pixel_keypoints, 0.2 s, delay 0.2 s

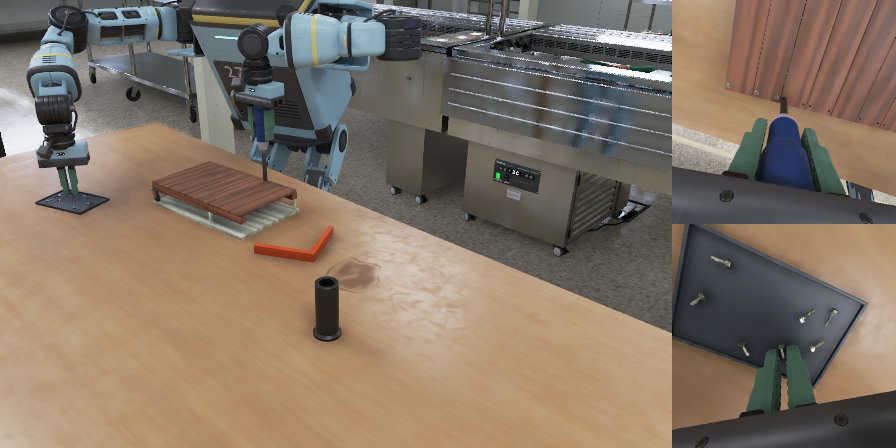R -665 -83 1539, 0 90 44, -98 9 -18, 8. L -172 -211 1428, 1 90 44, -80 -26 54, 34. Base. Camera 619, 0 -90 -44

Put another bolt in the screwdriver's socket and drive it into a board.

R227383500241450500232450501 L423291501419365499432369504 B500500500
